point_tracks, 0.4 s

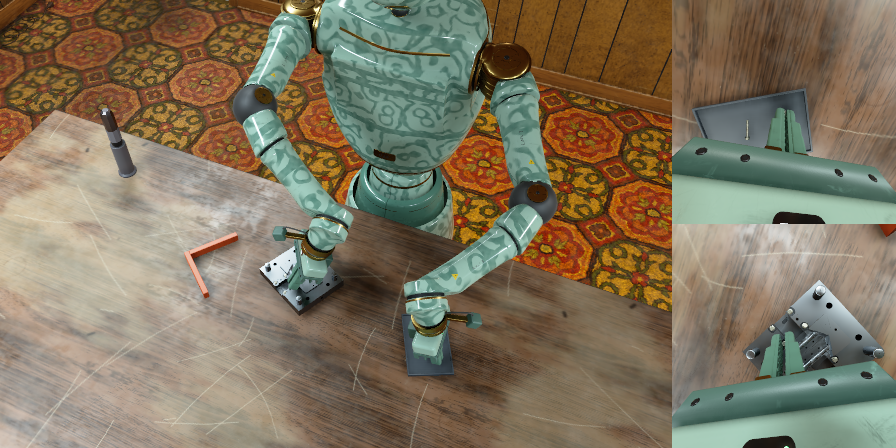R -94 129 1498, -41 63 66, -16 -76 63, 6. L 210 278 1399, 20 68 71, -36 72 -59, 2. Base. Camera 1279, -2 -63 -77
0: (313.7, 248.5, 1.418)
1: (293.8, 285.7, 1.490)
2: (292.4, 276.1, 1.506)
10: (429.7, 323.0, 1.315)
11: (434.3, 360.3, 1.393)
12: (437.2, 351.6, 1.406)
base: (0.000, 0.000, 0.000)

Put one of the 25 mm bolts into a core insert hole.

0: (313.7, 248.6, 1.419)
1: (293.6, 284.7, 1.493)
2: (292.5, 277.3, 1.505)
10: (429.9, 322.0, 1.311)
11: (434.6, 359.2, 1.390)
12: (437.2, 351.2, 1.402)
